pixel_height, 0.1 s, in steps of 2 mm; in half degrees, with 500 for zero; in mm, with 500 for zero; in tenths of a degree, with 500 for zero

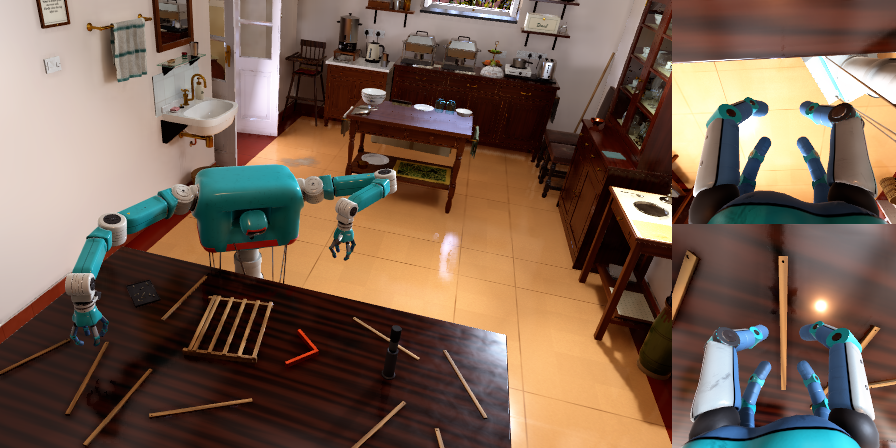R -698 1196 1258, 1 100 -1, 71 -1 -70, 50, tips 0 -32 123, 32 0 123, 0 32 123, -32 0 123. L 119 1138 1776, 0 100 0, -89 0 -46, 49, tips 0 32 123, 31 0 123, 0 -31 123, -31 0 123. Base. Camera 2069, 4 49 87, 100 -8 0

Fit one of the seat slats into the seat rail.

R088334436500503500501t500500500i500500500m500500500r500500500 L341254465500503500499t500500500i501500500m500500500r500500500 B499496551
